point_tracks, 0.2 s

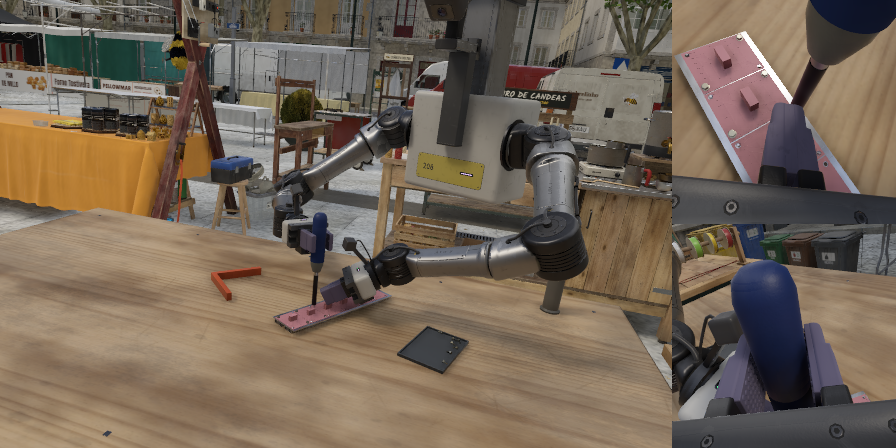R -35 39 1037, 49 26 -83, -87 7 -49, 31. L -18 161 1072, -91 41 5, -8 -28 96, 0. Base. Camera 501, 9 -96 -28
0: (295.9, 226.4, 1.137)
1: (329.3, 240.0, 1.050)
2: (308.6, 242.1, 1.024)
10: (375.5, 272.7, 1.066)
11: (326.7, 292.2, 1.082)
12: (327.3, 296.0, 1.063)
base: (0.000, 0.000, 0.000)

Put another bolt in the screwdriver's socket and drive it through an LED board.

0: (295.5, 225.5, 1.139)
1: (322.6, 240.1, 1.045)
2: (314.5, 240.9, 1.035)
10: (375.9, 273.7, 1.069)
11: (327.3, 293.5, 1.084)
12: (327.9, 297.3, 1.065)
